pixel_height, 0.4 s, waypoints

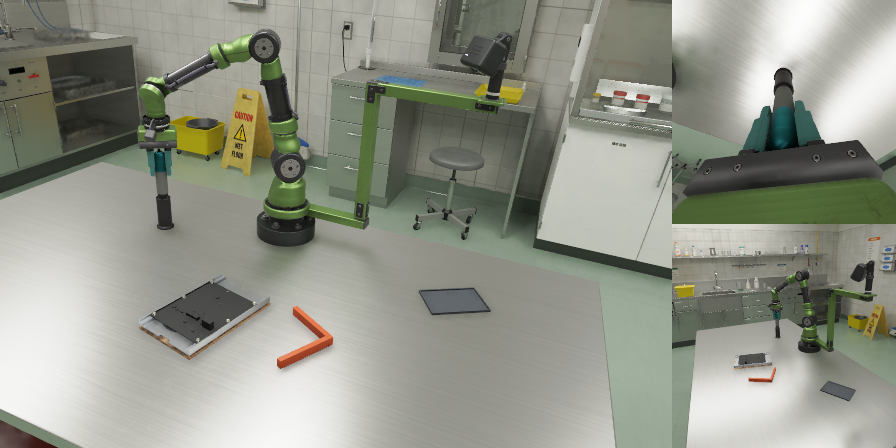R -448 529 1334, -2 100 5, -95 0 -31, 31. Camera 703, 3 44 90, 100 -7 0

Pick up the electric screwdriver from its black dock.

R160165187500500499469
